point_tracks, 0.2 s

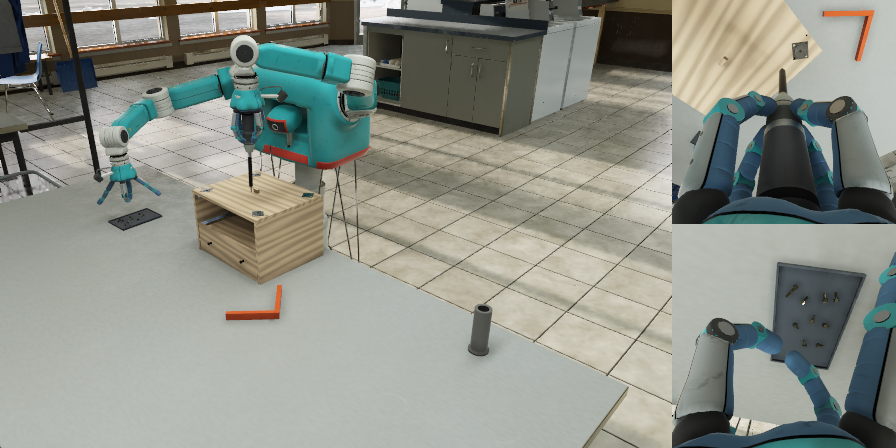R -678 -76 1898, 9 92 37, -16 -35 92, 8, tips 0 -11 111, 93 0 111, 0 11 111, -96 0 109. L -221 -221 1477, -1 90 43, 72 31 -62, 22, tips 0 16 122, 17 0 122, 0 -20 122, -19 0 122. Base. Camera 1588, 0 -90 -43
0: (120.0, 164.7, 1.854)
1: (127.7, 201.2, 1.885)
2: (129.2, 198.5, 1.911)
3: (0.000, -0.011, 0.111)
4: (0.093, 0.000, 0.111)
5: (0.000, 0.011, 0.111)
6: (-0.096, 0.000, 0.109)
10: (245.8, 89.3, 1.425)
11: (253.7, 138.1, 1.464)
12: (243.3, 134.6, 1.490)
13: (0.000, 0.016, 0.122)
14: (0.017, 0.000, 0.122)
15: (0.000, -0.020, 0.122)
16: (-0.019, 0.000, 0.122)
base: (0.000, 0.000, 0.000)

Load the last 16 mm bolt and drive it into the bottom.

0: (120.1, 172.1, 1.855)
1: (127.2, 208.0, 1.893)
2: (126.4, 205.0, 1.917)
4: (0.096, 0.000, 0.108)
10: (252.0, 94.5, 1.406)
11: (258.6, 143.2, 1.448)
12: (251.6, 141.0, 1.466)
13: (-0.001, -0.009, 0.105)
14: (-0.018, 0.007, 0.095)
15: (-0.003, 0.010, 0.102)
16: (0.019, 0.007, 0.092)
